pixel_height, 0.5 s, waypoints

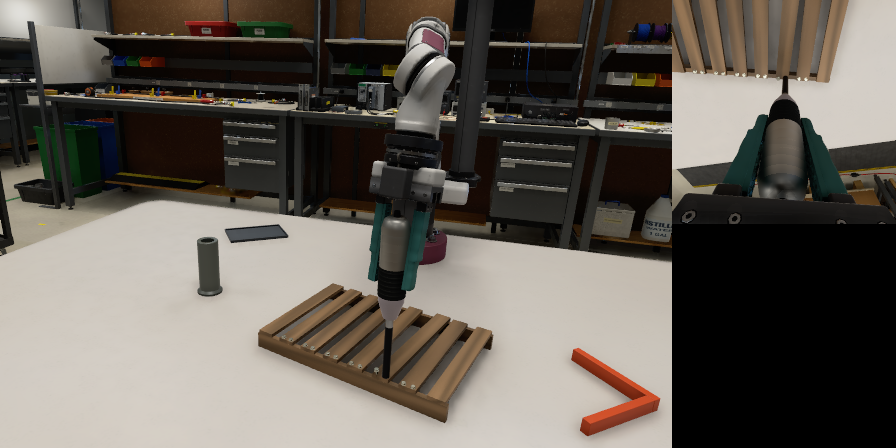R 78 247 561, -11 98 -16, 83 0 -56, 36. Camera 428, 1 31 95, 100 -3 0

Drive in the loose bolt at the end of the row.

R392274181500461501490
